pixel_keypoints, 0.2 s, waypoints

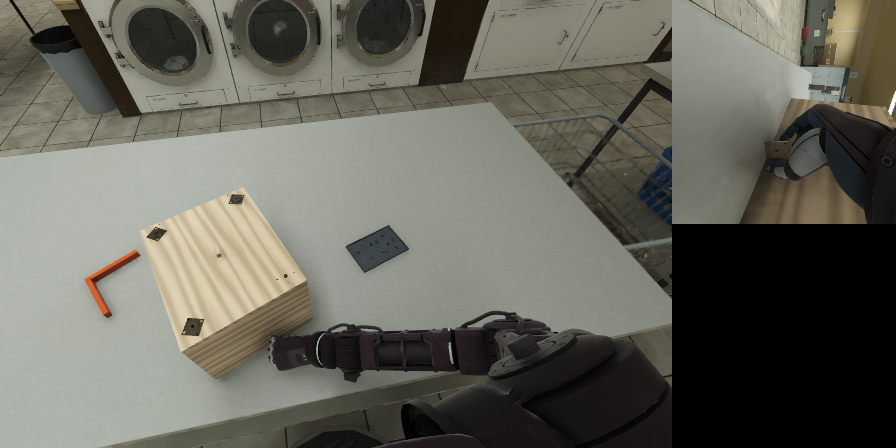R -119 266 702, -40 -5 91, -86 37 -36, 18, tips 13 18 105, 13 60 105, 5 37 62, -8 34 55, -18 33 50. Base. Head -26 51. Camera 736, 0 -62 -78

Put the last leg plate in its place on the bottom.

R461716499452672498439683501t500503500i500498500m500500500r500500500l500500500 B500500500 E501500
